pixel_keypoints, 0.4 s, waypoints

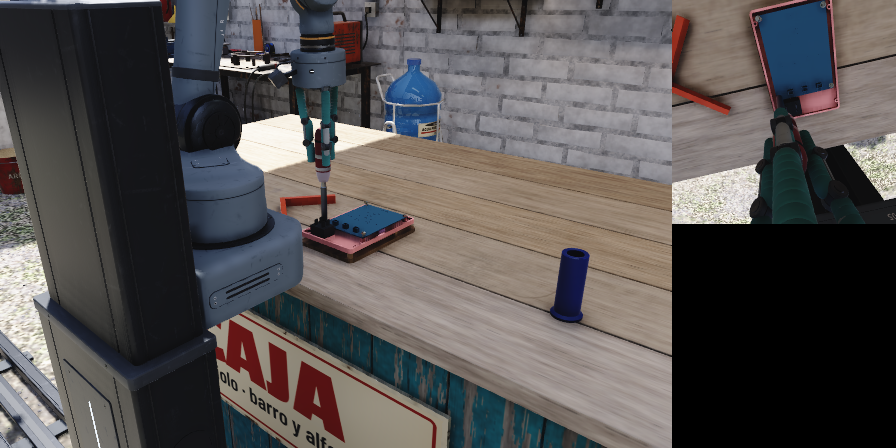R -26 -134 1118, 4 92 40, 98 6 -21, 30. Base. Camera 1242, -2 -92 -38

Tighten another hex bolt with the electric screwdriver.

R483308502481400499491400504 B500500500
